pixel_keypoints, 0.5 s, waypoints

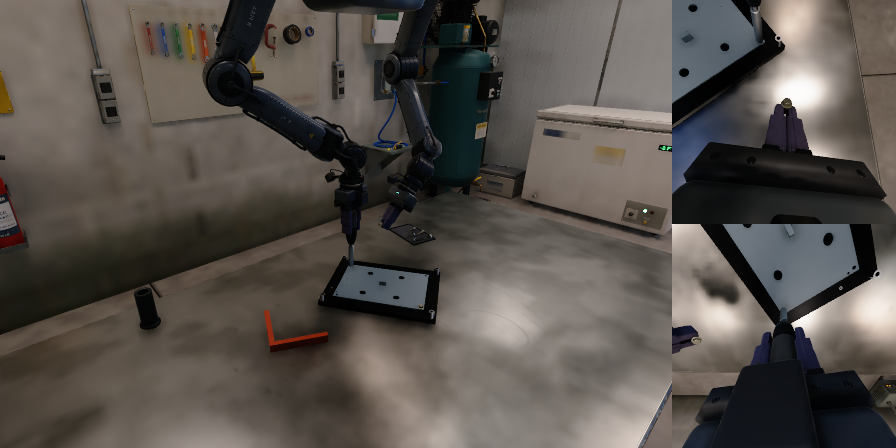R 43 10 1128, 1 92 40, -61 32 -73, 32. L 158 2 1265, -52 85 10, -43 -36 83, 5. Base. Camera 608, -1 -92 -40

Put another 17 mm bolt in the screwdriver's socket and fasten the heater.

R514447502518502499510509505 L568452500547498497549500503
